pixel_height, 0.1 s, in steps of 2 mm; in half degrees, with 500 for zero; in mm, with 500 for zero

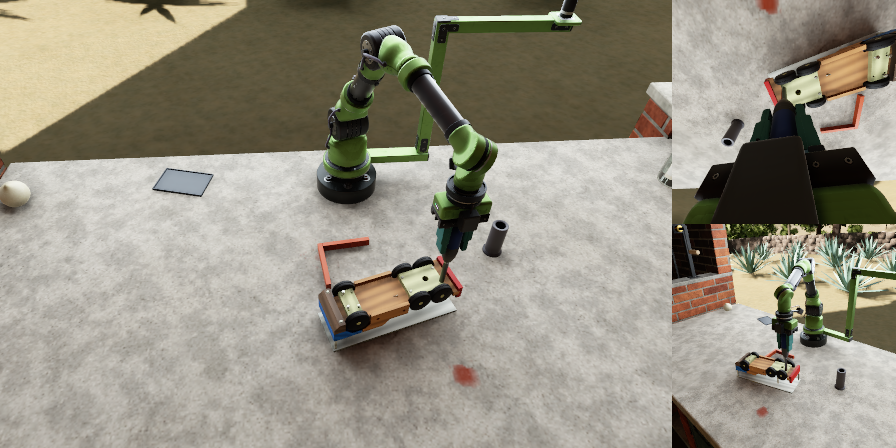R 234 708 641, 0 100 -1, -98 0 -20, 33. Camera 1685, 0 71 70, 100 -1 0

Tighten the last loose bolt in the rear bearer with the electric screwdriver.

R450245485500500500490
